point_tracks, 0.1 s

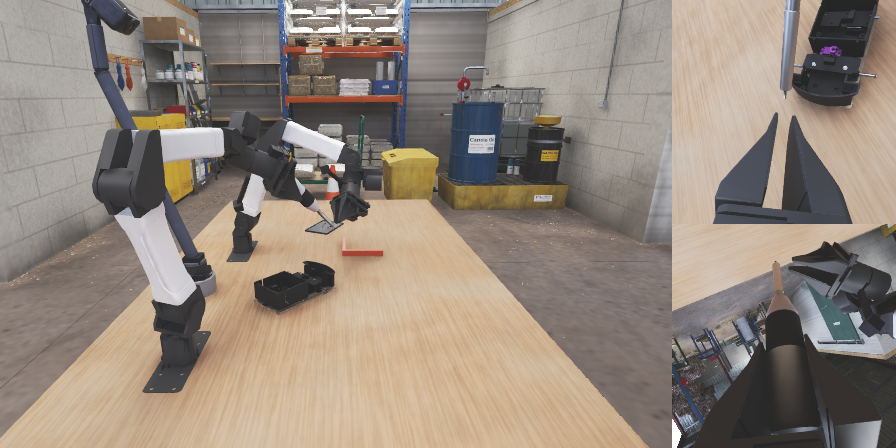R -102 -73 1047, 81 27 52, -33 -53 78, 36. L 5 -14 1168, -8 81 -58, -73 34 58, 12. Camera 498, -1 -96 -30
0: (250.8, 178.2, 0.985)
1: (297.3, 199.3, 1.025)
2: (291.7, 188.7, 1.069)
10: (340.0, 185.3, 1.237)
11: (332.7, 219.9, 1.177)
12: (341.2, 215.8, 1.158)

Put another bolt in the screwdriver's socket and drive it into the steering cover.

0: (250.4, 178.9, 0.983)
1: (296.3, 199.5, 1.028)
2: (291.5, 191.1, 1.065)
10: (340.0, 185.3, 1.237)
11: (332.6, 219.9, 1.177)
12: (341.2, 215.9, 1.158)
